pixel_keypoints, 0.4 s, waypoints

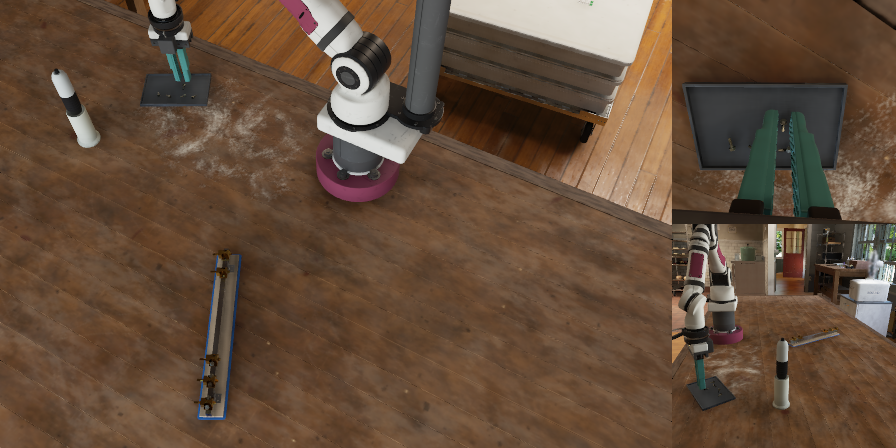R -342 -331 1489, 1 55 84, 100 6 -6, 10. Camera 1848, -1 -55 -84

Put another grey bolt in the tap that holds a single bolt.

R337218508342280507355282507
